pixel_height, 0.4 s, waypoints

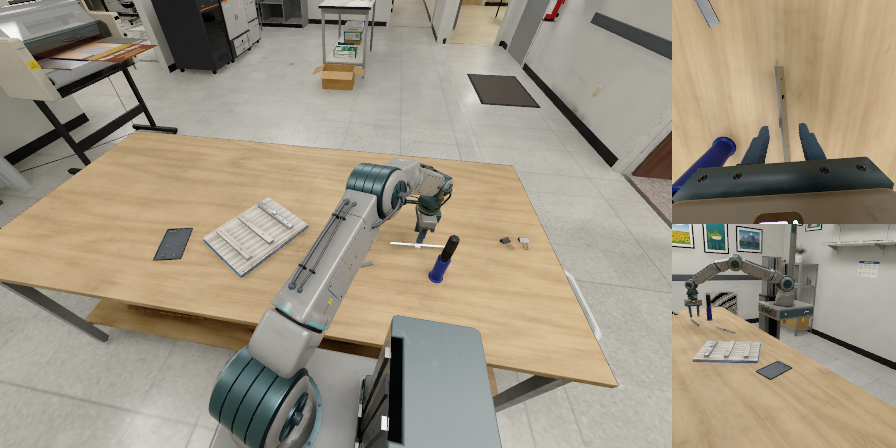R 292 718 625, -1 100 0, 9 0 100, 42. Base. Head -80 47. Camera 784, 0 73 68, 100 0 0

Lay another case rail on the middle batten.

R410237025500500500510 B500500500
